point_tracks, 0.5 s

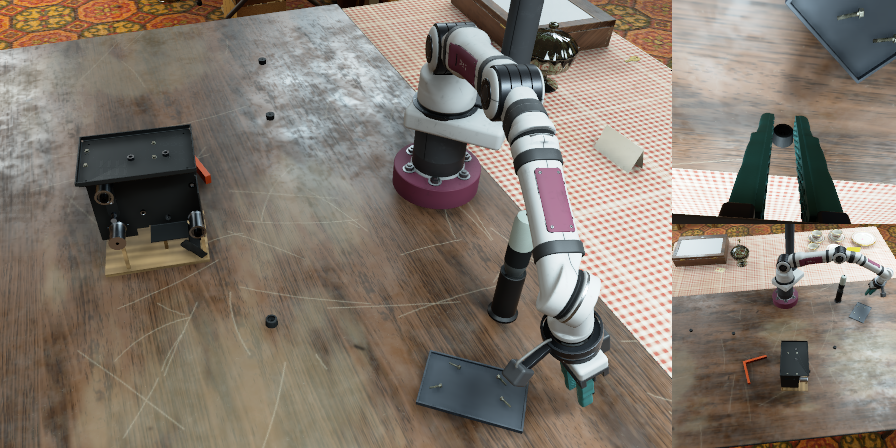R 328 224 879, 32 61 72, -37 -63 69, 17. Camera 795, 1 -75 -66
0: (572.7, 346.8, 0.792)
1: (586.2, 399.9, 0.867)
2: (569.1, 377.9, 0.892)

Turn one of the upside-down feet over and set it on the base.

0: (535.2, 290.2, 0.747)
1: (537.3, 352.5, 0.826)
2: (525.1, 332.8, 0.847)
